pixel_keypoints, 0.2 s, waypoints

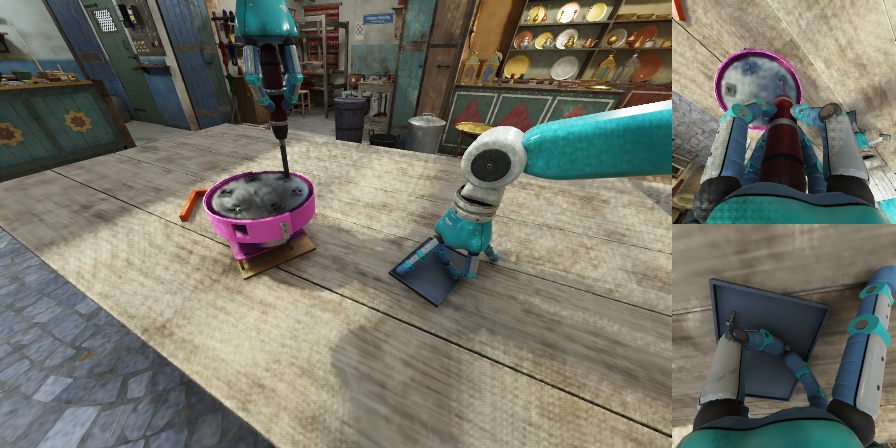R 211 83 424, 0 80 60, 17 59 -79, 7, tips 0 -10 111, 95 0 110, 0 10 110, -94 0 110. L -97 -201 368, 1 80 60, 42 -55 72, 23, tips 0 18 122, 19 0 122, 0 -18 122, -16 0 122. Base. Head 7 37. Camera 321, 0 -80 -60

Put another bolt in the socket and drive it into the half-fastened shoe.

R631490511604557514614577504t500500500i502500498m500500500r497500498 L425173511445320494435324524t501476485i465500475m507533476r530499480 B500500500 E499500
